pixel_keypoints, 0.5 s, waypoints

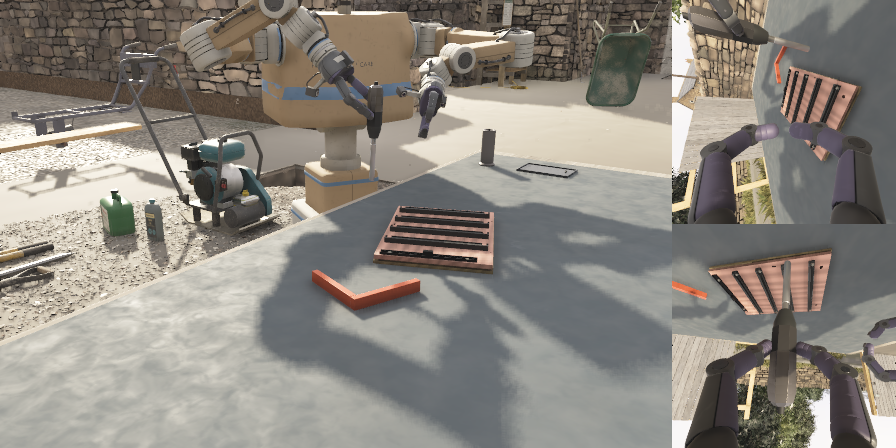R 75 -234 1268, 63 77 -8, 44 -27 86, 22, tips 0 -20 146, 0 19 144. L 206 -223 1385, -21 67 -71, -14 70 70, 10, tips 0 14 130, 0 -13 130. Base. Camera 1196, 0 -95 -33

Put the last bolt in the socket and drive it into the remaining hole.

R483253533520314552521311542t500532484i500455469 L627290499631354519622342518t500500501i500500500 B500500500
